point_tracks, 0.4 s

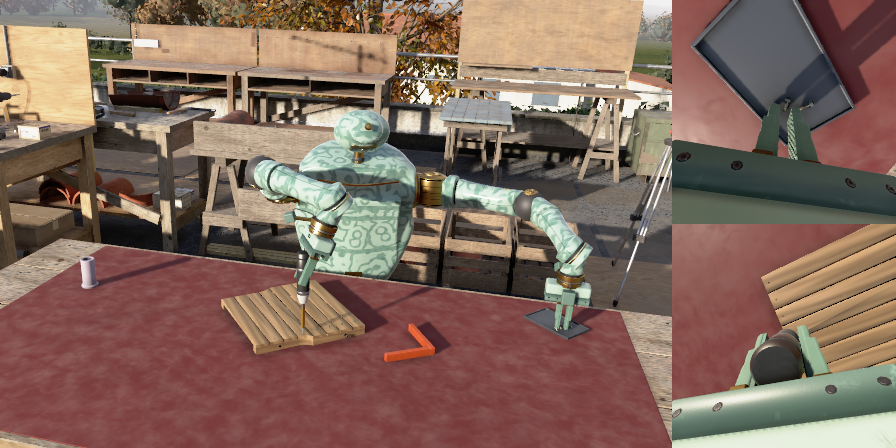R -85 132 1564, -39 90 20, -28 -32 90, 32. L 613 271 1717, -3 94 34, 96 12 -24, 11. Base. Camera 826, 3 -94 -33
0: (319.2, 232.7, 1.539)
1: (303.1, 280.5, 1.540)
2: (298.3, 272.1, 1.587)
10: (567.8, 282.6, 1.677)
11: (566.9, 323.7, 1.713)
12: (554.8, 321.9, 1.721)
base: (0.000, 0.000, 0.000)

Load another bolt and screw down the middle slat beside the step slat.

0: (319.2, 233.9, 1.540)
1: (301.6, 279.0, 1.555)
2: (299.7, 275.8, 1.573)
10: (567.6, 284.1, 1.679)
11: (566.7, 325.1, 1.716)
12: (554.6, 323.3, 1.723)
